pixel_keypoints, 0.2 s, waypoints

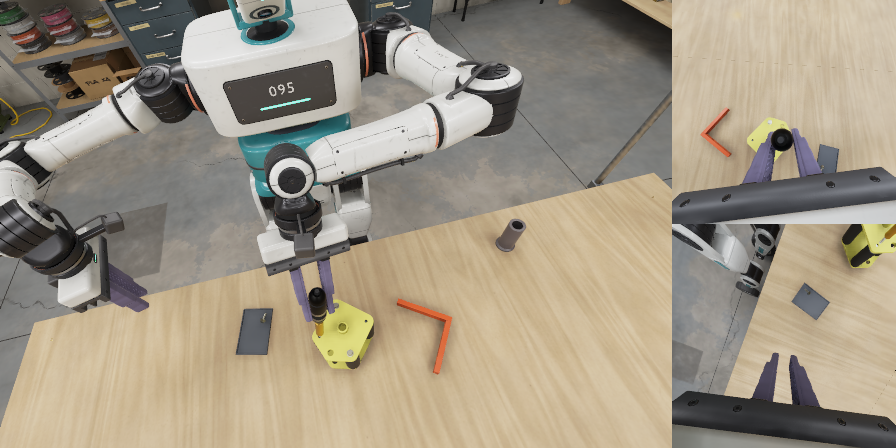R -390 148 634, 11 55 83, 44 72 -54, 20. L -31 147 559, 12 84 53, -93 28 -23, 29. Base. Camera 799, -11 -55 -83

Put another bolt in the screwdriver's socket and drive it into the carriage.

R259572500 L470546508471632509492620505 B500500500
